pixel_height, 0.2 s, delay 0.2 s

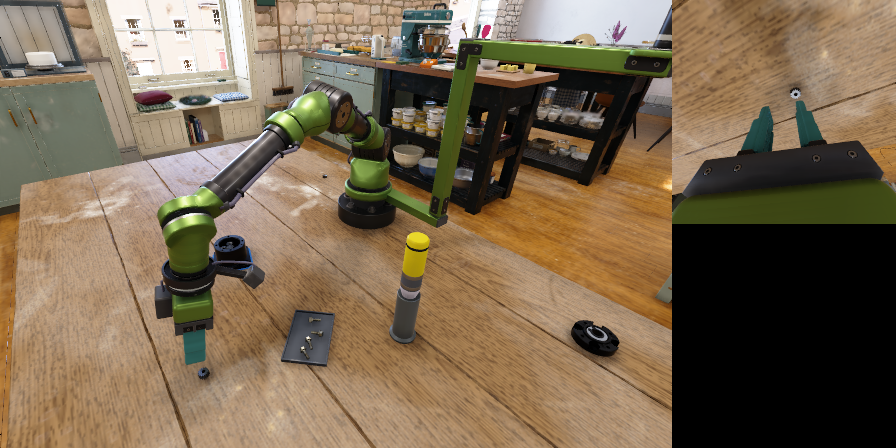R -219 440 350, -15 99 -7, 41 0 -91, 34. Camera 494, 1 52 85, 100 -1 0

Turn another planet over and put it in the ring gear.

R191360041499488501500
